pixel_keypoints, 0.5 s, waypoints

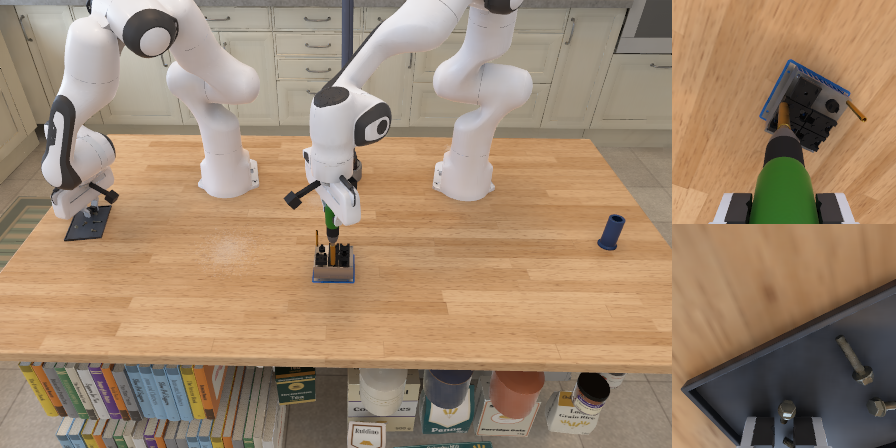R -696 -40 1499, 1 80 61, -33 57 -75, 10. L -8 -23 1180, 0 79 61, -44 -54 71, 35. Camera 894, 0 -79 -61

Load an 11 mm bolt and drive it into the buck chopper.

R243424500 L495419504493484493497490514
